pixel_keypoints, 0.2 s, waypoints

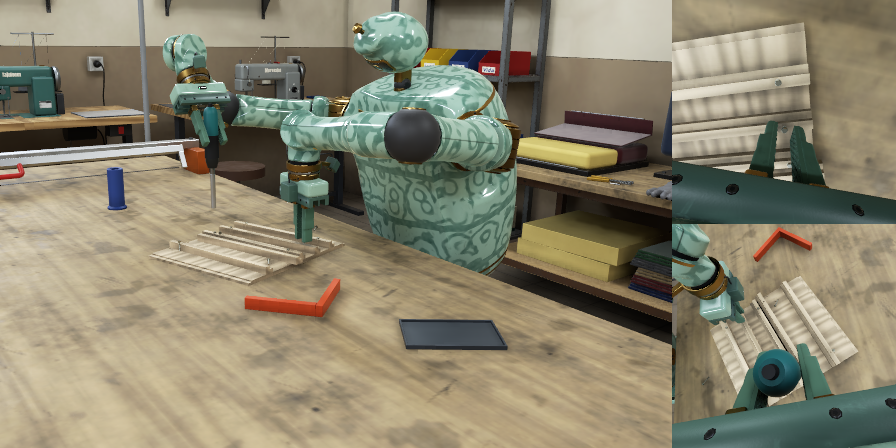R -251 -175 1426, 34 90 -26, -81 14 -57, 29. L -66 21 1414, -2 95 31, 57 27 -77, 16. Base. Camera 439, 2 -96 -26

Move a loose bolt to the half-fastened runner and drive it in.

R361296500382370495374371506 L467423499471511501463505497 B500500500
